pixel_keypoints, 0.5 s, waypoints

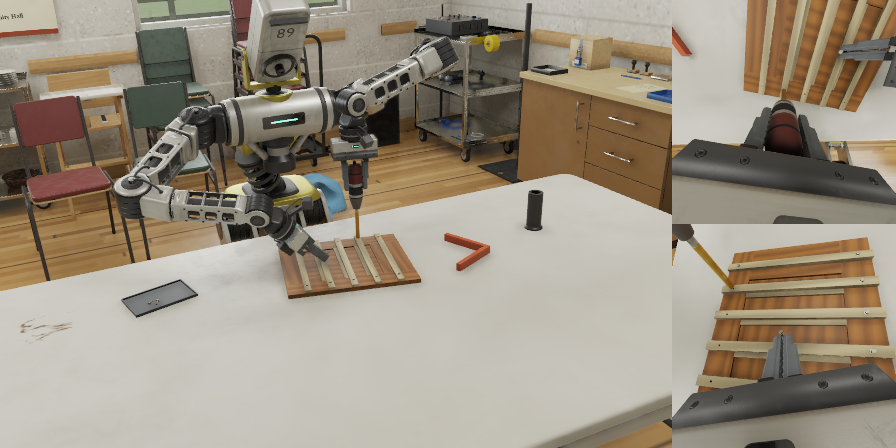R -33 76 1601, 68 51 52, 39 35 -85, 2. L 50 -100 1661, 6 92 39, -99 10 -11, 36. Base. Camera 734, -5 -92 -39

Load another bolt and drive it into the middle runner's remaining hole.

R450513502485548500487552503 L516373501515442502522441500 B500500500
